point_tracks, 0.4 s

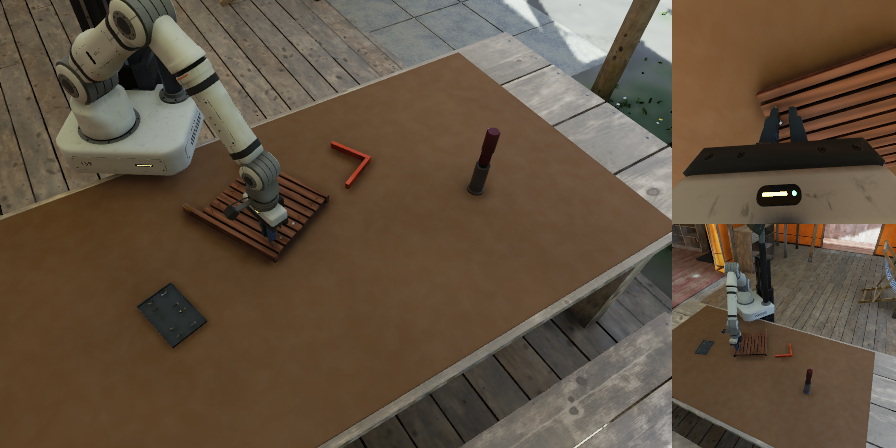R -167 25 1291, -1 63 78, -69 -57 45, 13. Base. Camera 1849, 1 -62 -78
0: (263.4, 201.0, 1.198)
1: (272.2, 236.7, 1.283)
2: (263.8, 229.0, 1.298)
base: (0.000, 0.000, 0.000)

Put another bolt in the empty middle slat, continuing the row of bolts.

0: (225.6, 227.8, 1.153)
1: (248.6, 253.1, 1.251)
2: (239.8, 245.4, 1.266)
